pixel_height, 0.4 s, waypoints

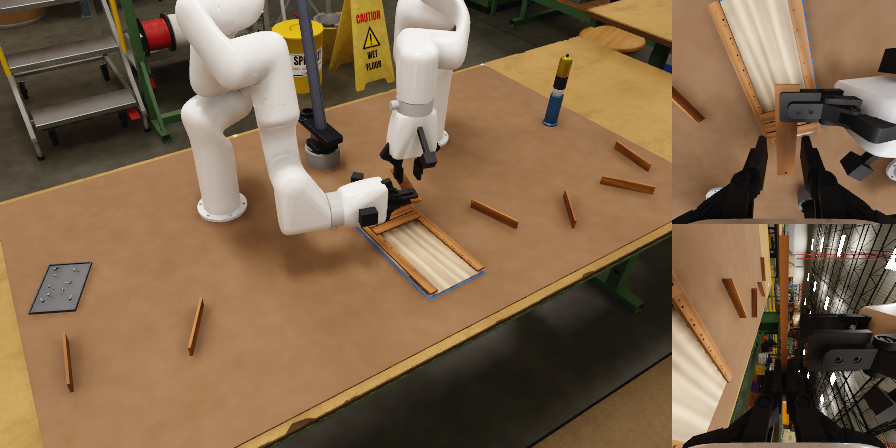R 147 752 1006, 96 0 27, 0 -100 0, 4. L 155 710 1051, 0 100 0, -96 -1 -27, 36. Camera 900, 0 64 77, 100 1 0

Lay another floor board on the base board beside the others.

R404196148500500500496 L406175173499500500500
